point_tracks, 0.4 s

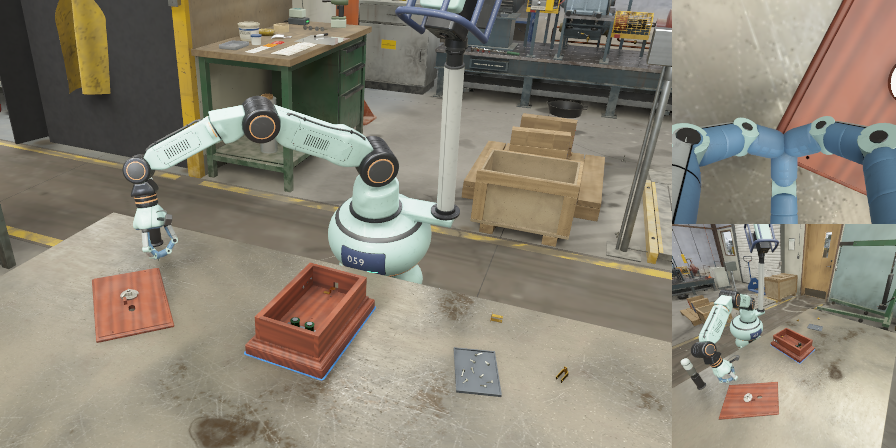R -492 93 1673, 14 96 24, -94 21 -27, 0, tips 0 -8 132, 7 4 132, -7 4 133. Base. Camera 907, 2 -89 -45
0: (148.9, 215.0, 1.644)
1: (161.8, 255.8, 1.676)
2: (154.5, 257.4, 1.670)
3: (0.000, -0.008, 0.132)
4: (0.007, 0.004, 0.132)
5: (-0.007, 0.004, 0.133)
base: (0.000, 0.000, 0.000)

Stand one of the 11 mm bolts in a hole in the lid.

0: (134.0, 218.6, 1.667)
1: (146.8, 259.6, 1.689)
2: (139.7, 260.7, 1.689)
3: (0.000, -0.004, 0.129)
4: (0.001, -0.001, 0.127)
5: (0.000, 0.000, 0.128)
